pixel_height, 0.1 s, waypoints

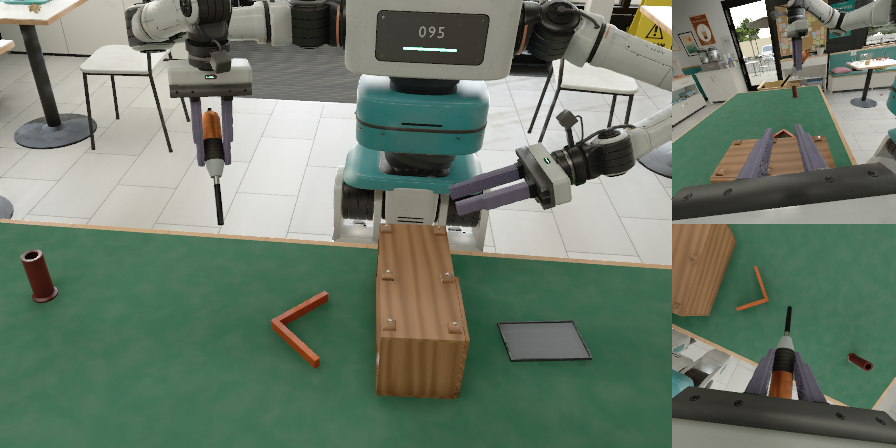R -206 505 927, -5 100 -4, -97 -6 -25, 33. L 218 548 867, -95 31 -7, -7 0 100, 40. Base. Camera 813, 1 57 82, 100 -1 0

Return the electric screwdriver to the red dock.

R169159303502468518490 L459198264500501501501 B500500500
